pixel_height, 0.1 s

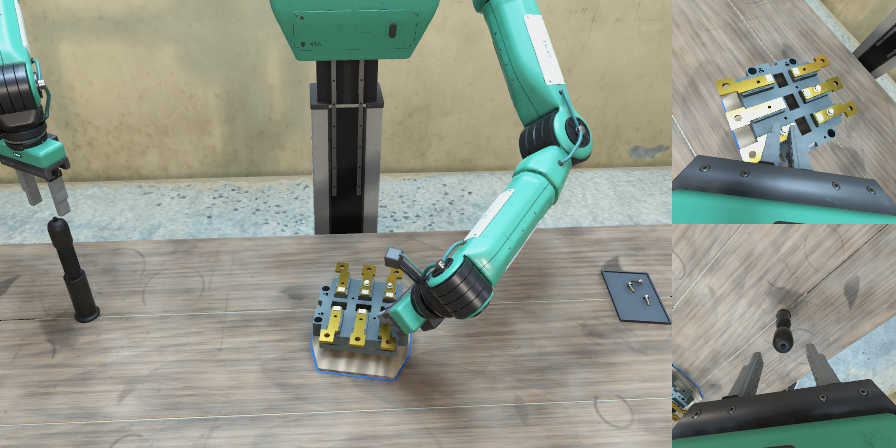R -496 596 867, 0 100 0, -89 0 46, 58. L 90 761 765, -43 75 50, 67 -11 74, 11. Camera 864, 0 60 80, 100 0 0

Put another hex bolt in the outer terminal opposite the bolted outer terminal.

R047202269 L388314100500500500489
